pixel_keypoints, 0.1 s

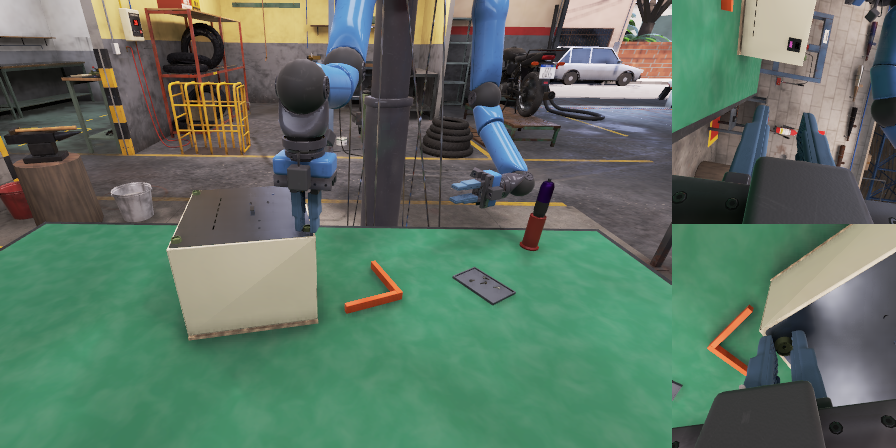R -50 -2 604, -1 89 46, -98 -10 18, 16. L 330 -83 934, -94 16 -31, 0 -89 -46, 28. Base. Camera 492, 1 -89 -46

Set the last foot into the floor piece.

R468398501485499498457494503 L654445500621441500618465500 B500500500
